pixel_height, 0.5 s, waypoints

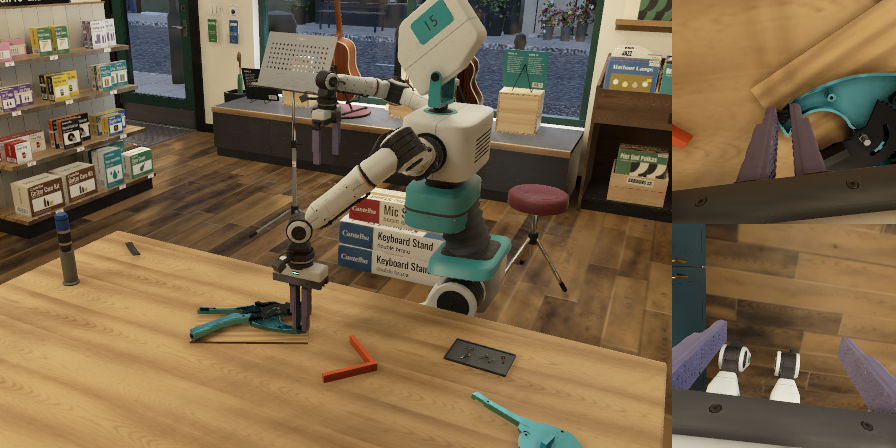R -25 621 2170, 0 100 0, 45 0 89, 128. L -77 836 1407, 0 100 0, -91 0 42, 14. Base. Camera 868, 0 37 93, 100 -1 0

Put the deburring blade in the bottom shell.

R326155248500501500500 L300323032500501499515 B500500500
